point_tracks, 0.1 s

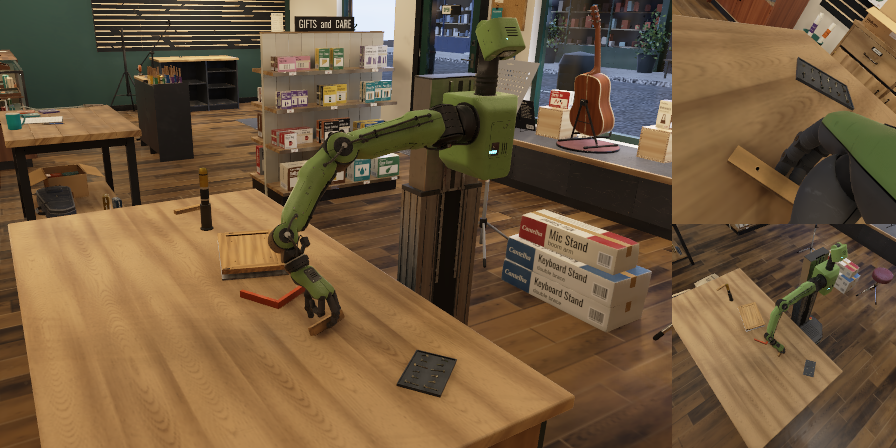R -38 236 1478, 1 93 36, 80 21 -57, 51, tips 15 15 125, 24 80 126, 6 80 126, -10 40 66. Base. Camera 750, 1 -94 -34
0: (319.1, 273.4, 1.435)
1: (309.3, 311.9, 1.498)
2: (331.1, 320.4, 1.458)
3: (0.015, 0.015, 0.125)
4: (0.024, 0.080, 0.126)
5: (0.006, 0.080, 0.126)
6: (-0.010, 0.040, 0.066)
base: (0.000, 0.000, 0.000)

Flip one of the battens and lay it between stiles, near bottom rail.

0: (321.2, 273.7, 1.432)
1: (311.4, 312.4, 1.495)
2: (332.9, 320.7, 1.456)
4: (0.024, 0.079, 0.126)
5: (0.006, 0.079, 0.126)
